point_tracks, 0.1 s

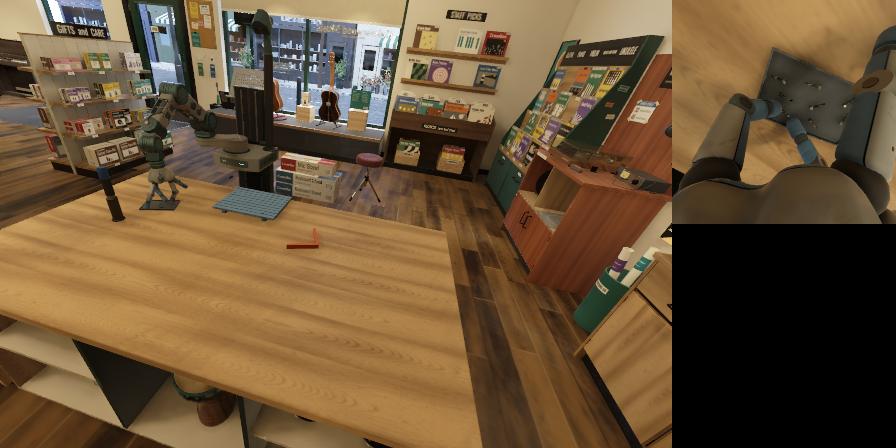R -812 -122 1355, -1 87 50, -97 -13 21, 18, tips 0 -18 157, 124 0 138, 0 18 158, -124 0 138. Base. Camera 695, 10 -85 -51
0: (159.8, 174.0, 1.295)
1: (170.5, 198.2, 1.351)
2: (164.0, 197.3, 1.359)
3: (0.000, -0.018, 0.157)
4: (0.124, 0.000, 0.138)
5: (0.000, 0.018, 0.158)
6: (-0.124, 0.000, 0.138)
base: (0.000, 0.000, 0.000)

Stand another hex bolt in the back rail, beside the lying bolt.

0: (160.1, 174.3, 1.297)
1: (170.7, 198.4, 1.352)
2: (164.2, 197.5, 1.360)
5: (0.000, 0.019, 0.157)
